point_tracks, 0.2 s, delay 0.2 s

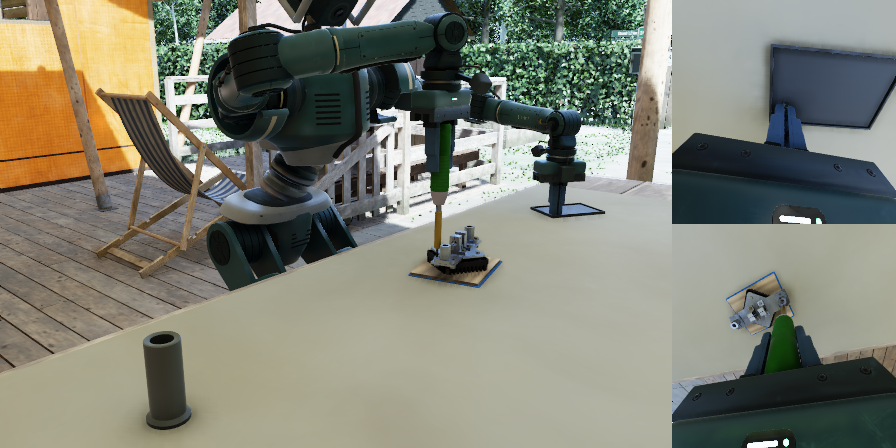R 174 -102 1028, 1 97 25, -67 20 -72, 32. L 533 -34 1485, 1 96 27, 99 -4 12, 3. Base. Camera 379, -1 -96 -26
0: (440.6, 89.2, 0.998)
1: (446.7, 160.3, 1.047)
2: (429.9, 164.2, 1.010)
10: (559.1, 160.0, 1.453)
11: (559.1, 208.9, 1.486)
12: (550.2, 209.2, 1.483)
base: (0.000, 0.000, 0.000)

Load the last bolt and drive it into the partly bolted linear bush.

0: (441.6, 89.4, 0.994)
1: (442.3, 161.9, 1.032)
2: (435.8, 163.4, 1.017)
10: (559.3, 160.3, 1.453)
11: (558.7, 209.2, 1.486)
12: (550.9, 209.5, 1.484)
